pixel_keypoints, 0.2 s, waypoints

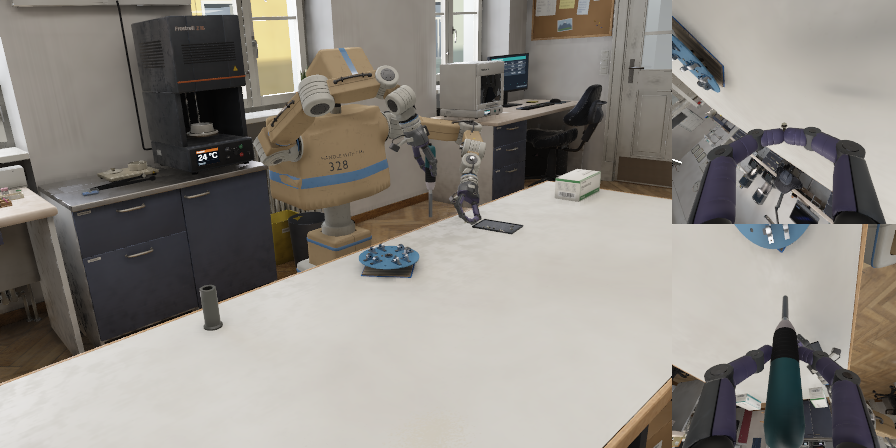R 283 -160 1648, 42 81 40, -33 -27 90, 24, tips 0 -19 145, 0 21 146. L 431 -5 1795, -16 85 -50, 78 42 46, 0, tips 0 7 130, 0 -6 130. Base. Camera 643, -7 -95 -31

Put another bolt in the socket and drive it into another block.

R577368499594421504589418496t500527487i500459477 L626454500625498495623493493t500498499i500504498 B500500500
